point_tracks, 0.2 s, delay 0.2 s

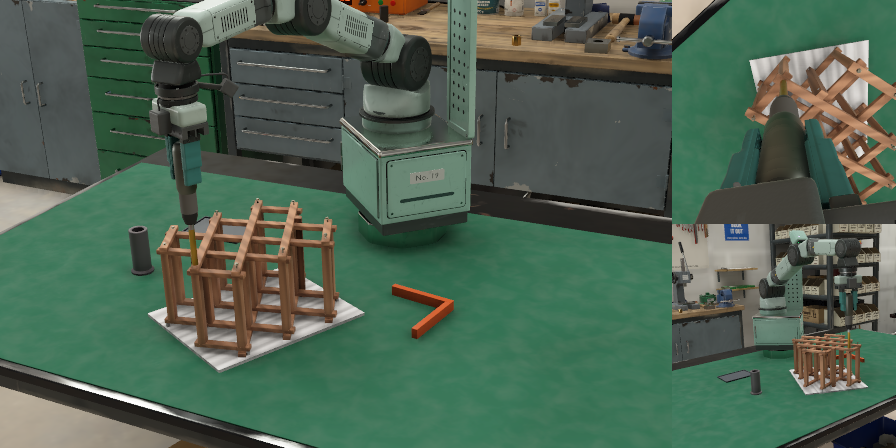R -246 -82 1623, 4 92 38, -61 -28 74, 34. Camera 896, -3 -92 -40
0: (177.4, 101.8, 1.577)
1: (193.1, 176.9, 1.603)
2: (176.5, 168.8, 1.643)

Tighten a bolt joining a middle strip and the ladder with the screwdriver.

0: (177.7, 104.9, 1.579)
1: (188.1, 177.2, 1.618)
2: (182.0, 174.2, 1.632)
